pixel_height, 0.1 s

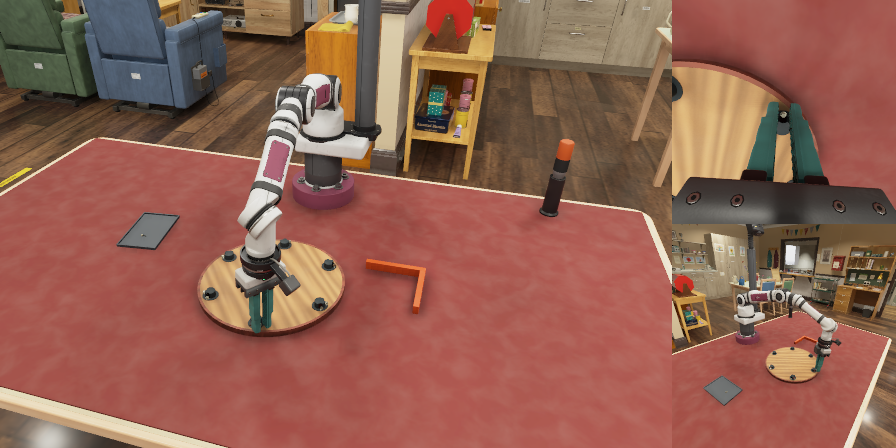R -132 697 736, -6 100 4, -79 -2 -62, 12. Camera 724, 1 54 84, 100 -1 0

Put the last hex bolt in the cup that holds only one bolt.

R261322029500500500500
